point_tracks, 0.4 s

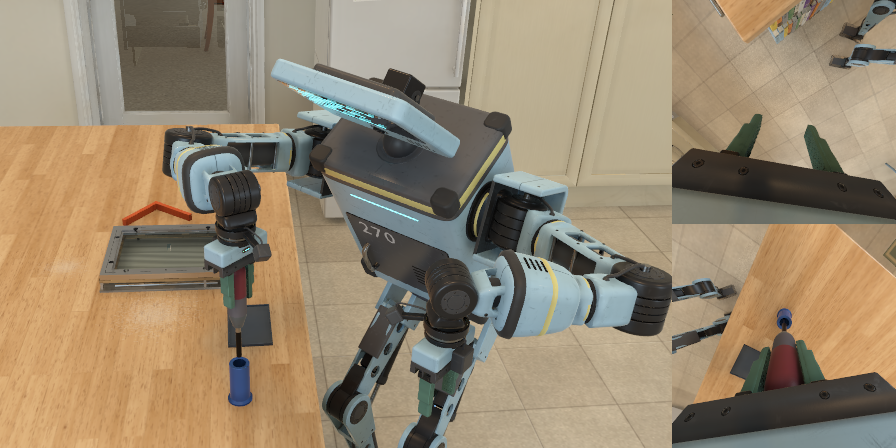R -178 130 1415, -3 87 48, -63 36 -69, 34. L 163 277 1256, -4 87 48, 63 -36 69, 60. Base. Camera 1043, 4 -88 -48
0: (235.0, 237.4, 1.357)
1: (247.6, 288.5, 1.434)
2: (226.1, 301.1, 1.396)
10: (443.8, 335.4, 1.198)
11: (449.3, 383.1, 1.284)
12: (422.4, 408.3, 1.229)
base: (0.000, 0.000, 0.000)

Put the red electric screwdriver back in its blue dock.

0: (236.0, 239.6, 1.359)
1: (246.5, 291.6, 1.432)
2: (229.0, 302.0, 1.402)
10: (443.8, 335.2, 1.198)
11: (449.3, 382.9, 1.284)
12: (422.4, 408.1, 1.229)
